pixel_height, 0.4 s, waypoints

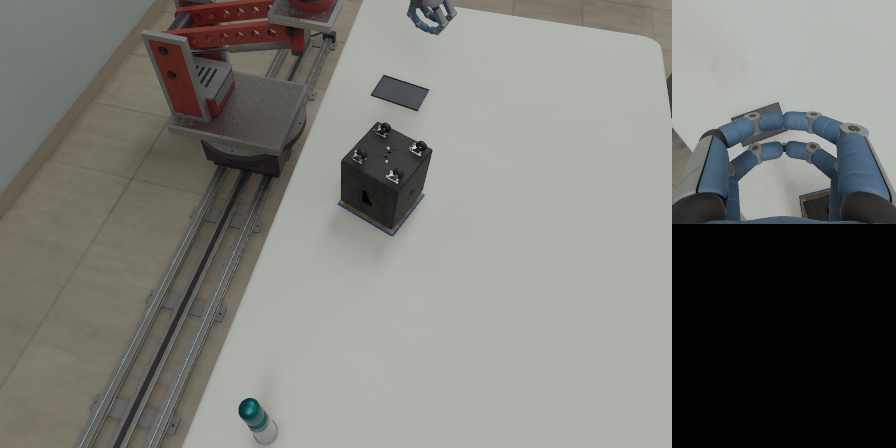R 251 779 1106, 27 96 10, 72 -14 -68, 0, tips 19 -7 130, 18 6 130, -18 8 131, -18 -9 131. Base. Camera 1001, 0 84 54, 100 0 0

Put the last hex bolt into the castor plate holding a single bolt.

R413052243522524466500t500501499i500497498m500496498r500504498
